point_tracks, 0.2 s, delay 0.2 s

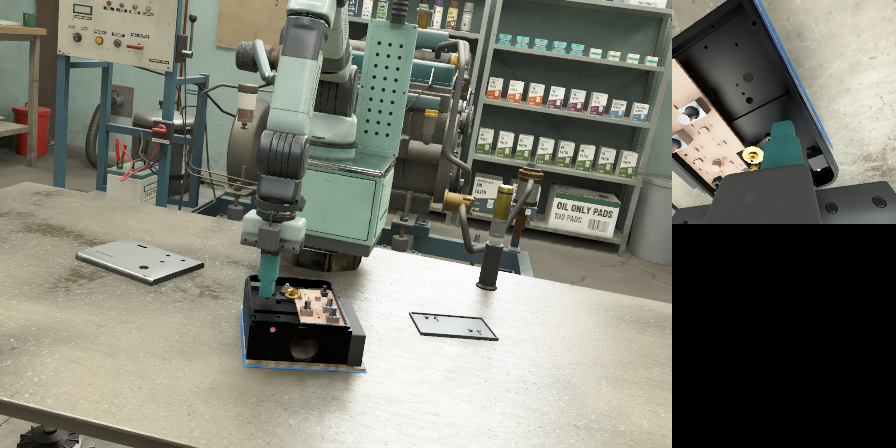R -113 105 1177, -14 96 25, -98 -17 11, 0. Camera 501, 14 -96 -26
0: (274.6, 217.0, 1.147)
1: (272.1, 288.0, 1.176)
2: (260.3, 285.8, 1.178)

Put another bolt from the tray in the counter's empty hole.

0: (273.8, 223.0, 1.150)
1: (271.4, 293.6, 1.179)
2: (259.7, 291.5, 1.181)
